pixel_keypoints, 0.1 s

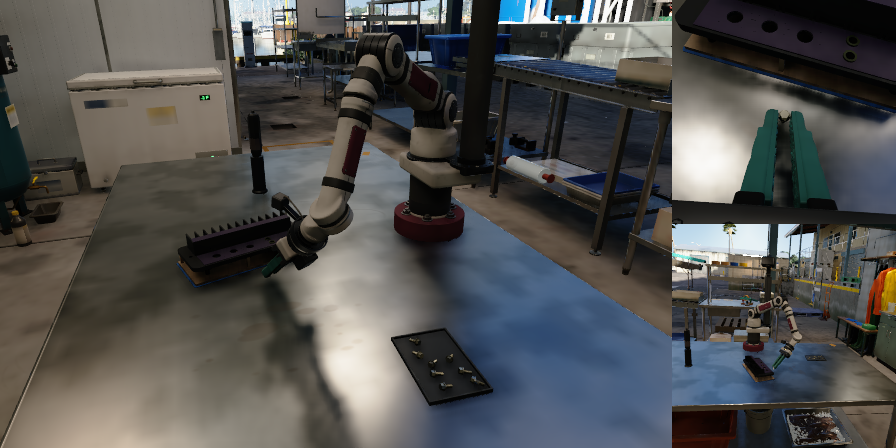R -130 92 948, -50 45 74, 69 -31 66, 11. Camera 480, -2 -92 -40

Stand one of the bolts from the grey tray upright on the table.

R461530501430571503440564499
